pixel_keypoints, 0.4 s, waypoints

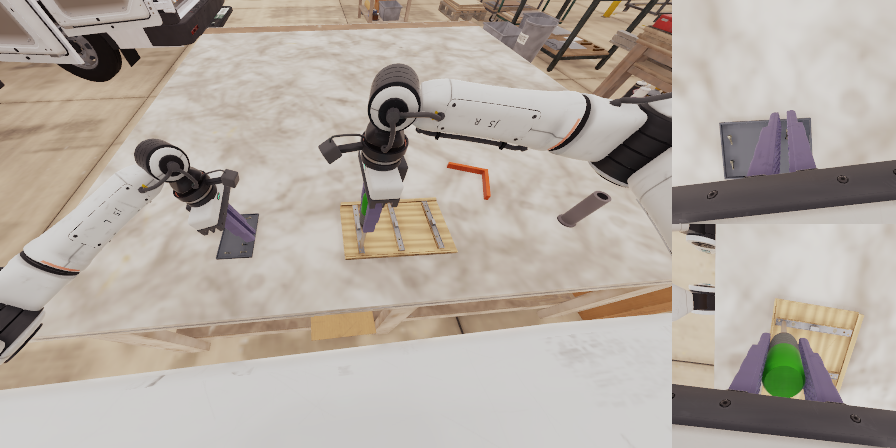R 69 -12 496, -2 56 83, -9 -83 56, 37. L -229 27 588, 24 52 82, 15 82 -56, 10. Base. Camera 555, 0 -57 -82

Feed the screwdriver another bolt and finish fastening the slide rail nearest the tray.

R539434510531505512528479501 L382475500412523496413505504 B500500500
